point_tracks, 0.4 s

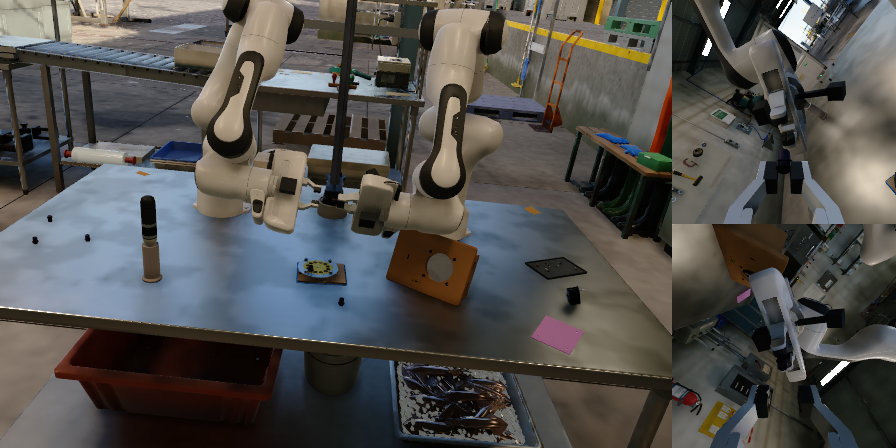R -50 -66 1285, 98 17 1, 16 -95 28, 24. L 15 -53 1286, -99 -15 -4, -12 54 83, 10. Camera 1460, 9 -91 -40
0: (264.1, 186.5, 1.284)
1: (312.2, 203.9, 1.279)
2: (315.4, 186.7, 1.291)
10: (391.0, 208.5, 1.291)
11: (340.6, 204.5, 1.298)
12: (342.2, 197.2, 1.273)

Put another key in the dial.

0: (272.8, 189.5, 1.283)
1: (321.2, 206.4, 1.280)
2: (324.0, 189.0, 1.291)
10: (390.9, 208.5, 1.291)
11: (340.9, 203.3, 1.294)
12: (341.9, 198.4, 1.277)
